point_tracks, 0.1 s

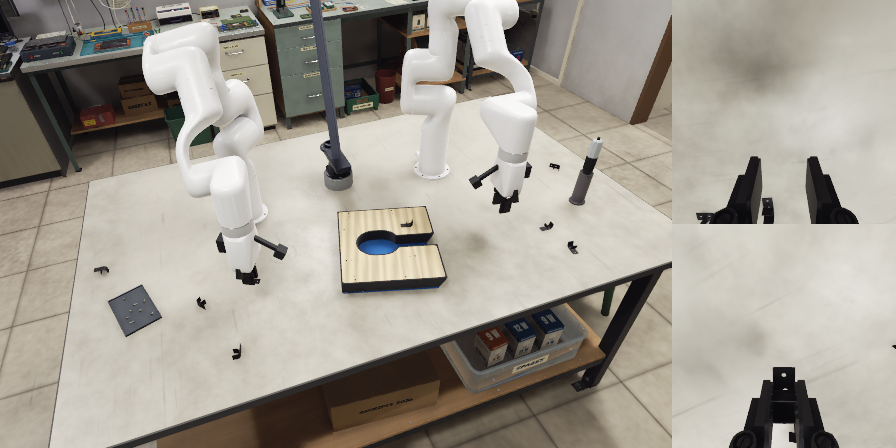R -217 123 1141, 5 77 64, -15 64 -76, 16. L 473 -65 1305, 5 77 64, -18 -62 76, 34. Camera 923, -6 -77 -64
0: (239.2, 236.3, 1.065)
1: (250.1, 267.4, 1.155)
2: (245.9, 277.7, 1.128)
10: (509.2, 164.5, 1.228)
11: (497.0, 194.8, 1.326)
12: (505.6, 205.9, 1.285)

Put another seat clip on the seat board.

0: (256.7, 225.2, 1.090)
1: (265.5, 257.0, 1.179)
2: (262.8, 265.1, 1.157)
10: (529.8, 164.3, 1.227)
11: (515.8, 194.6, 1.324)
12: (525.6, 205.6, 1.284)
